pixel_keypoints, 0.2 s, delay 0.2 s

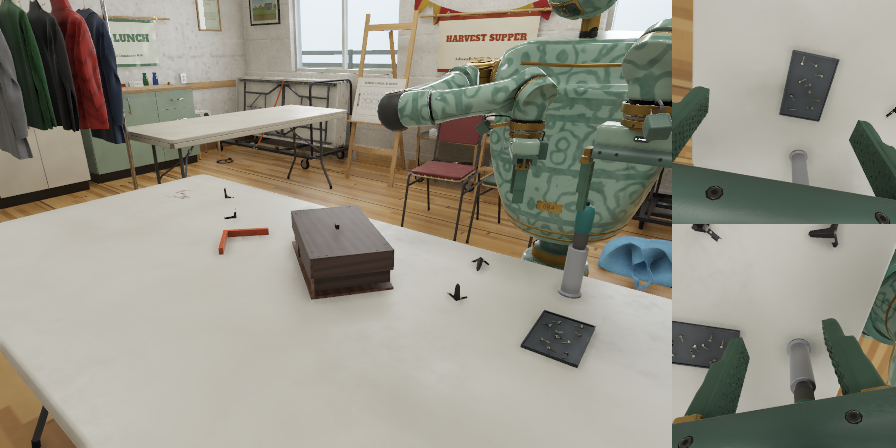R 387 -67 961, 0 93 37, 28 -35 89, 58. L 423 -20 650, 1 93 36, -76 -23 61, 110. Base. Camera 515, -1 -93 -36

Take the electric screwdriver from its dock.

R738356462736452460720435466 L808354500 B500500500
